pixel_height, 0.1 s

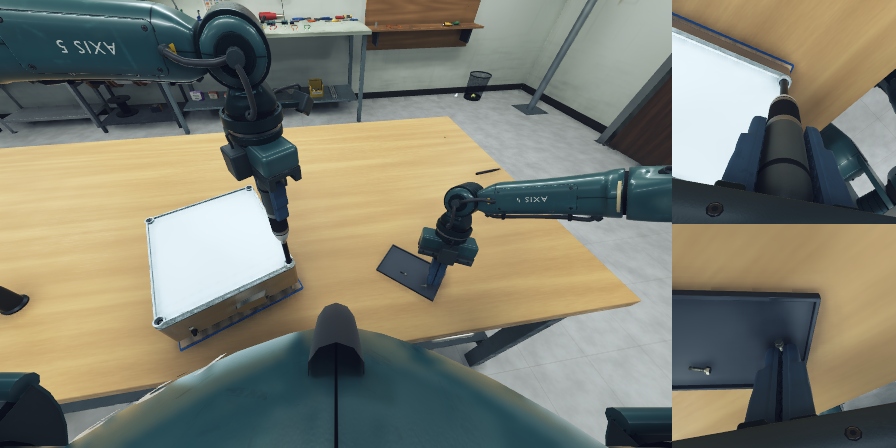R 233 518 292, -10 95 -31, 95 0 -32, 2. L -98 267 282, -1 100 -1, 64 0 -77, 29. Base. Head 0 48. Camera 536, 0 74 67, 100 0 0

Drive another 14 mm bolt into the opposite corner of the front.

R432277020500499500498 L274204271499500500486 B500500500
